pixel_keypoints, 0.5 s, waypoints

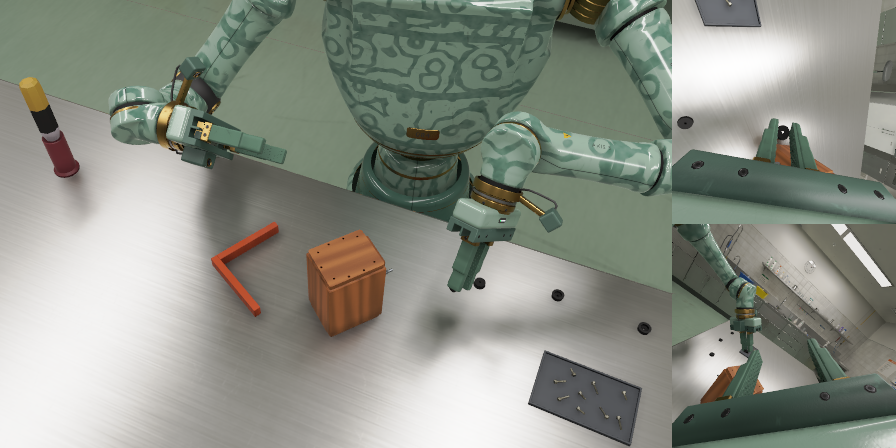R -93 -99 888, 91 27 -31, -30 -8 -95, 64. L 182 83 967, -30 91 27, -66 1 -75, 17. Base. Camera 933, 0 -63 -78

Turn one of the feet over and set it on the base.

R398357453484413471484378494 L675424441611518457613513448 B500500500
